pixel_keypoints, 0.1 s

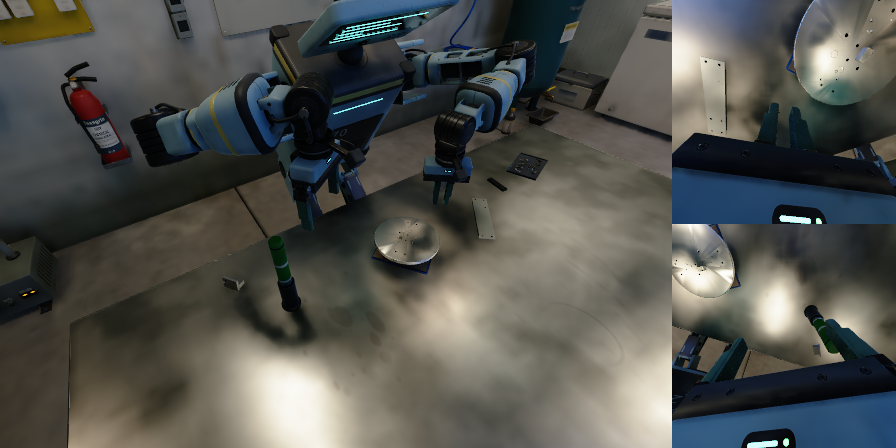R -29 -38 644, 5 73 68, -40 64 -66, 110. L 286 -67 882, 6 74 67, -98 -8 18, 17. Base. Camera 674, -5 -73 -68

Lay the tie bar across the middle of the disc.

R479392501498444501470502502 L623395522606451521625452522
